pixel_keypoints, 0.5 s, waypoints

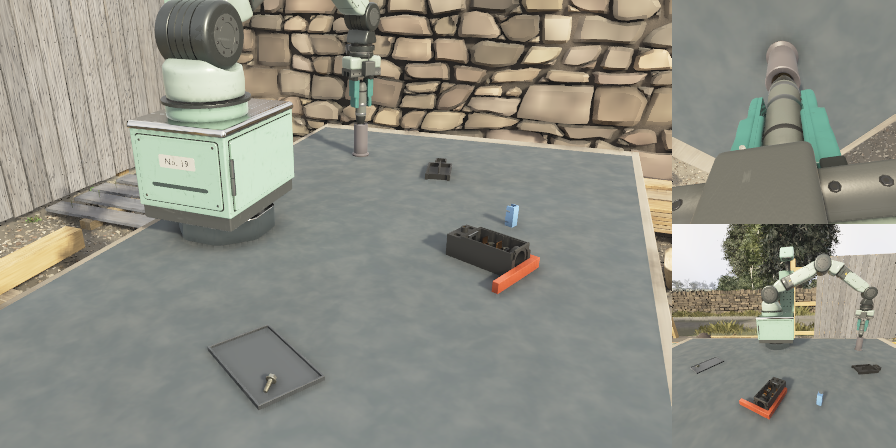R 69 -336 1592, 0 92 40, -87 20 -45, 30. Camera 476, -1 -92 -40

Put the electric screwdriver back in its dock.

R524258504535323508512328500
